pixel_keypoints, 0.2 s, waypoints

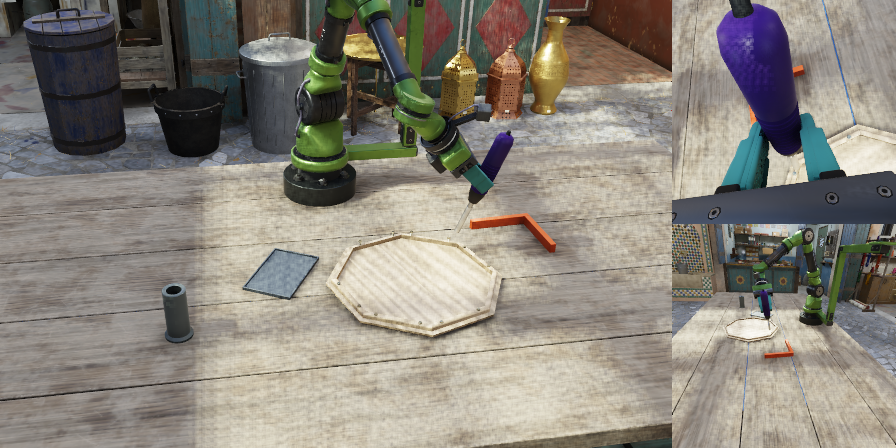R 273 -87 1348, 64 51 58, 18 63 -76, 33. Camera 1527, 1 -87 -50

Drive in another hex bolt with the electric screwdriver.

R605379505639429494642439513
